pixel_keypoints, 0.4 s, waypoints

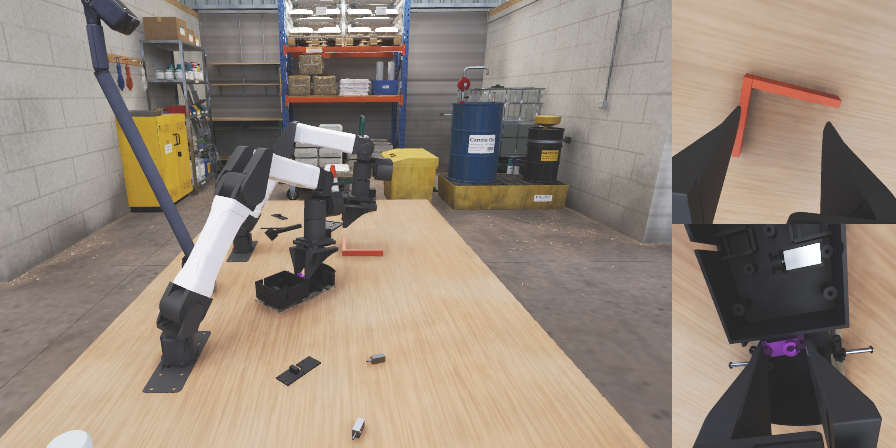R -89 131 1082, -2 99 15, -73 -12 68, 36. L 27 -11 1364, -7 95 30, -3 -30 95, 75. Camera 498, -1 -96 -30

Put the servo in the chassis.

R467508494471579502459571496 L510440500506488500508500500
